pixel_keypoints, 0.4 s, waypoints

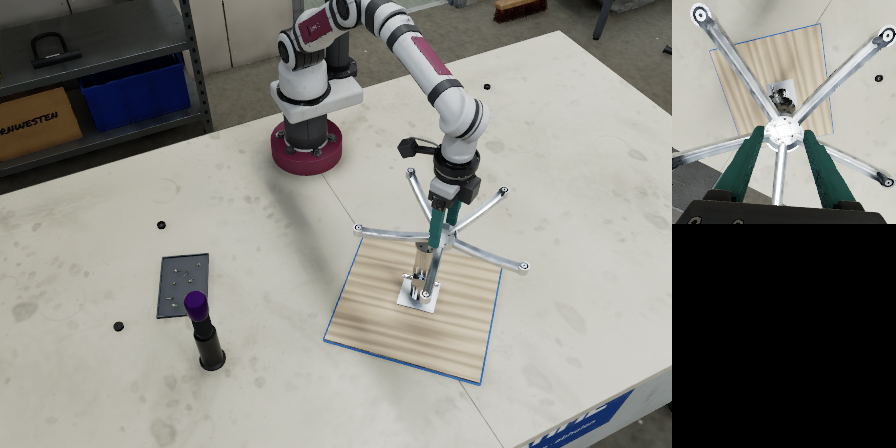R 183 9 1059, 1 66 75, 58 -62 53, 50. Camera 1014, 0 -66 -75

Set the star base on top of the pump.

R600434516582523518600491512
